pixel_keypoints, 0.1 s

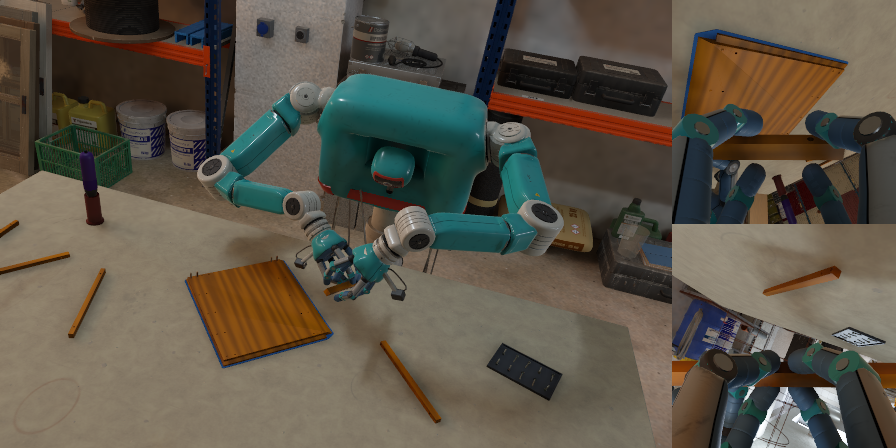R 32 130 1260, 53 81 -25, 83 -44 33, 13, tips 0 -13 123, 13 0 123, 0 14 122, -14 0 122. L 5 134 1185, -70 58 42, 4 62 -79, 43, tips 0 28 123, 28 0 123, 0 -28 123, -28 0 123. Base. Camera 915, 12 -84 -53

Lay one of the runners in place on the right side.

R486519500509587502517581498t500511495i487503493m501485492r515503492 L550536492t500500500i501500500m500500500r500500500
